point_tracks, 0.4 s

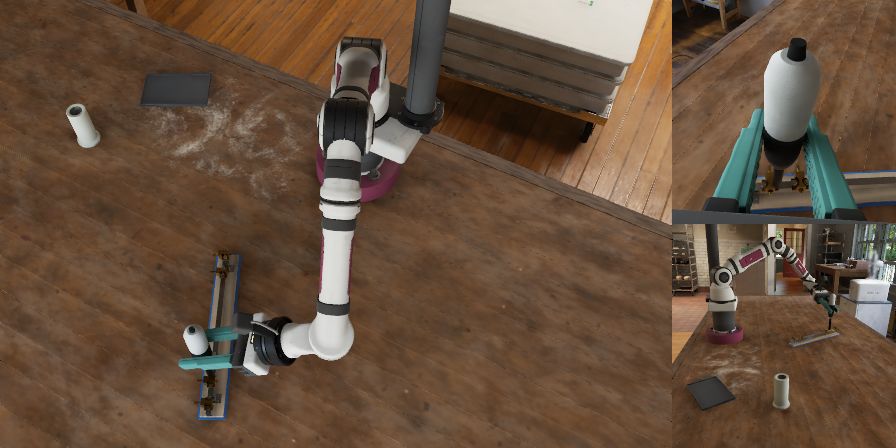R -220 193 1016, -88 17 45, 12 -83 54, 30. Camera 1848, -1 -55 -84
0: (255.6, 343.0, 0.962)
1: (186.6, 365.3, 1.003)
2: (194.3, 334.7, 1.030)

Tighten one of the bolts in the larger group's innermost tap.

0: (255.1, 340.3, 0.961)
1: (188.7, 355.8, 1.009)
2: (191.4, 343.5, 1.020)
